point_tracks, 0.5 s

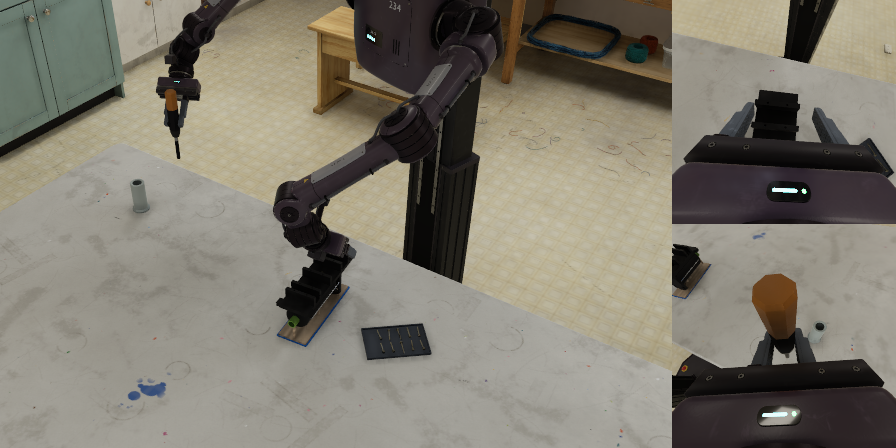R -440 -277 2149, -9 97 -22, -99 -8 8, 28. L -4 57 1884, 30 21 93, 90 25 -35, 84. Base. Camera 1332, 1 -79 -61
0: (179.0, 79.8, 2.175)
1: (181.6, 121.6, 2.147)
2: (164.4, 120.4, 2.151)
10: (316.9, 237.3, 1.773)
11: (353.2, 253.0, 1.866)
12: (313.7, 241.4, 1.903)
base: (0.000, 0.000, 0.000)

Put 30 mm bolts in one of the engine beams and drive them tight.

0: (179.4, 79.3, 2.174)
1: (177.0, 120.8, 2.147)
2: (169.7, 120.3, 2.149)
10: (355.6, 234.8, 1.702)
11: (376.6, 263.9, 1.794)
12: (348.9, 261.6, 1.808)
base: (0.000, 0.000, -0.001)
